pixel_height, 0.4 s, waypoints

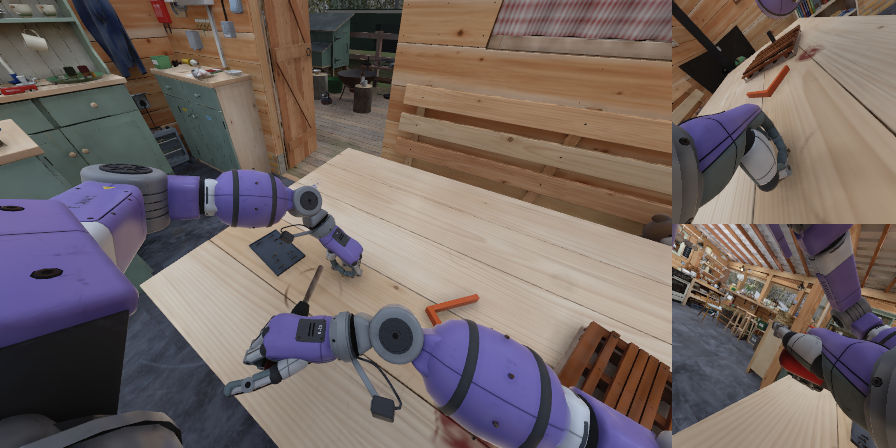R -117 415 105, -59 81 -9, -81 -57 13, 0, tips 68 94 79, 22 45 84, 5 40 78, -11 37 71. L 24 500 335, 5 100 -3, -90 6 43, 0, tips 18 -40 105, 19 -53 107, 6 -44 65, -10 -42 57. Base. Head 36 44. Camera 508, 0 69 73, 100 0 0

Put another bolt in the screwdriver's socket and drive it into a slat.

R263365094500500500500t496502501i500498493m500501492r500503494 L344272013500500500500t501495498i501505498m500499498r500499499 B500500500 E500500
